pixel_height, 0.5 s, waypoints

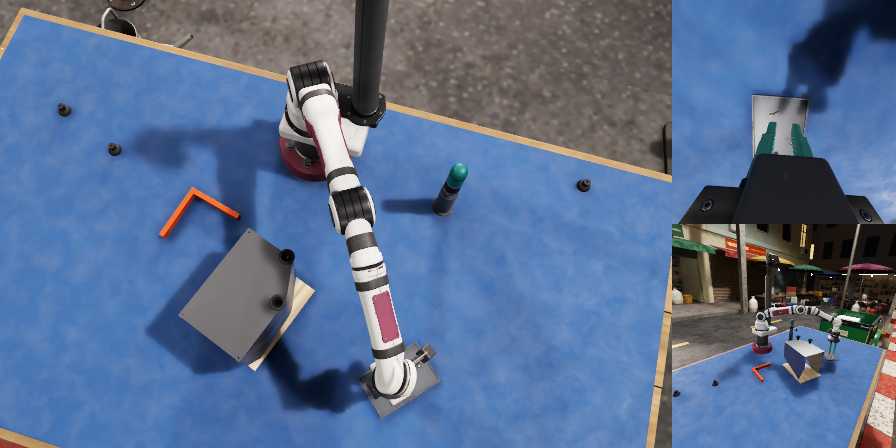R 87 1258 57, 0 100 0, -50 0 87, 22. Camera 1307, -1 95 30, 100 1 0

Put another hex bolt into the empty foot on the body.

R387383047500433500500
